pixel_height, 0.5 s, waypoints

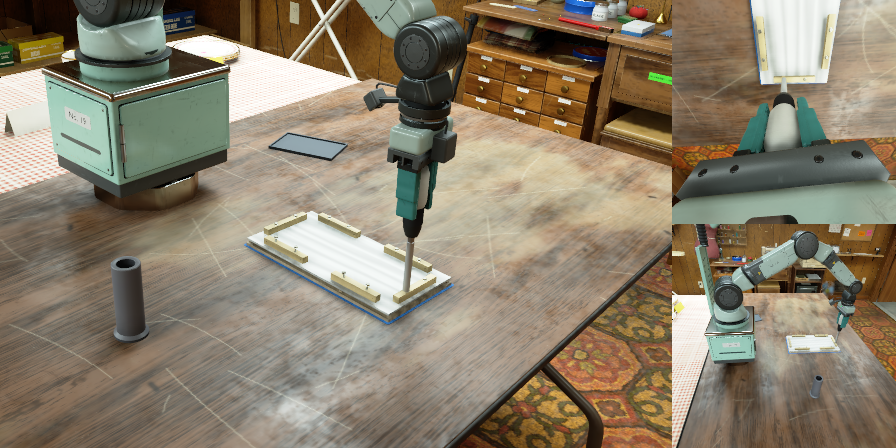R 134 486 1011, 0 100 0, 56 0 83, 35. Camera 655, 2 46 89, 100 -5 0

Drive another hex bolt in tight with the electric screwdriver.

R414192186500500501490
